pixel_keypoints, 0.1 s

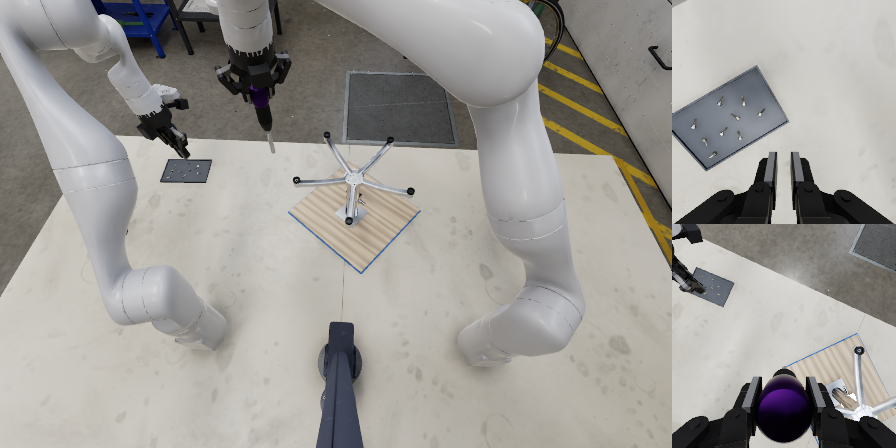R -155 -266 628, -13 21 97, 93 -33 20, 37. L -449 -214 912, 17 57 81, 85 33 -41, 11. Camera 1570, 0 -51 -86

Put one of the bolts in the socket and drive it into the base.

R414231498410304500433295497 L313343511341395517330391513
